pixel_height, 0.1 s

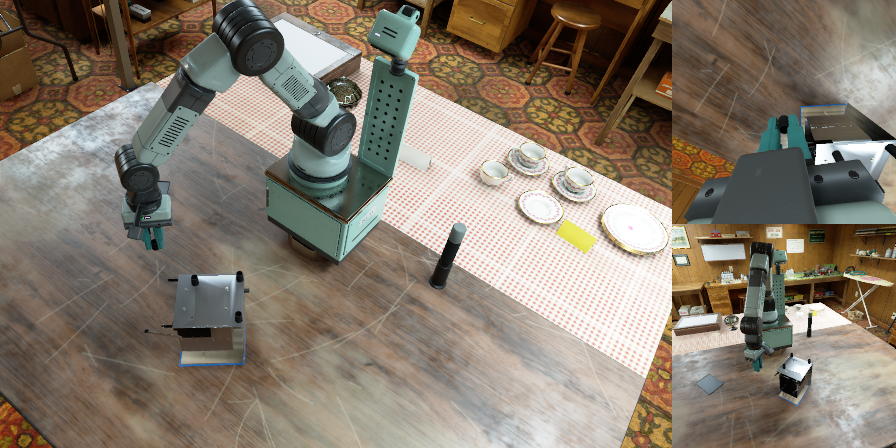R -305 978 779, 0 100 0, 98 0 21, 14. Camera 1198, 8 75 66, 99 -10 0

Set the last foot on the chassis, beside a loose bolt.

R160255228500509500486
